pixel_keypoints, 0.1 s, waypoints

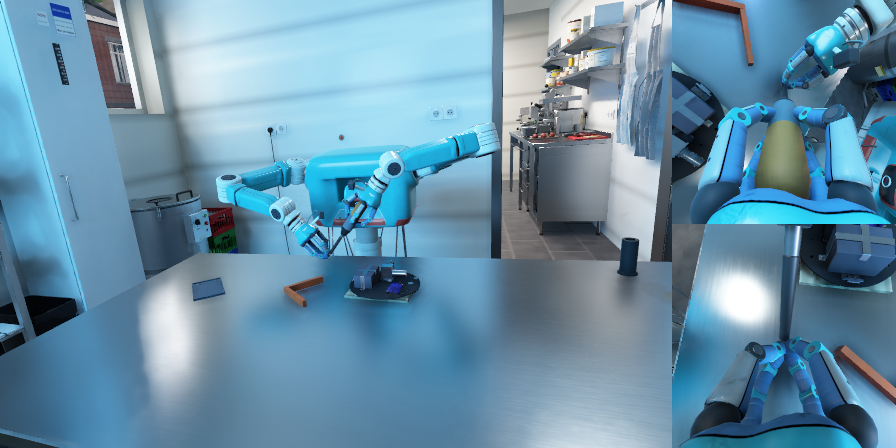R -34 103 1329, 69 72 -4, -67 62 -41, 0, tips 0 -4 122, 6 0 122, 0 6 123, -8 0 121. L 57 -15 1265, -52 77 37, -81 -58 7, 27, tips 0 22 122, 19 0 122, 0 -18 122, -18 0 122. Base. Camera 483, -9 -97 -24

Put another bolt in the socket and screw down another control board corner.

R465506500491541500487547500t500515489i478500484m500478484r519500487 L537447501512489498520496504t500474485i458495458m501540464r539491469 B499500500
